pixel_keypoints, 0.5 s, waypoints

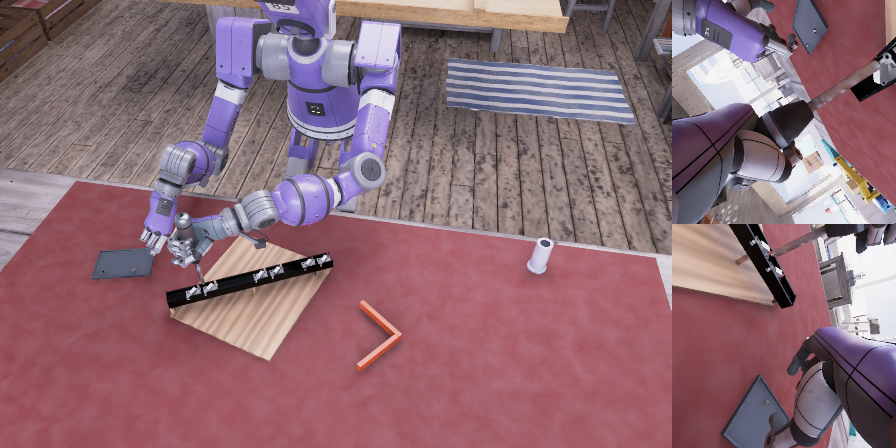R -466 45 1392, -54 59 60, 10 75 -65, 32, tips 16 15 111, 15 81 113, 6 44 74, -10 40 66. L -351 85 1175, -50 70 -50, 85 29 -44, 0, tips 36 -65 103, 20 -36 70, 6 -35 69, -9 -32 65. Base. Camera 1082, -1 -72 -70

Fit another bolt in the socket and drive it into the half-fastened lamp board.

R314494483323515505307546501t500487513i499511513m500500499r500500499 L371498499340560500333555500t498495496i502493486m500491489r499489488
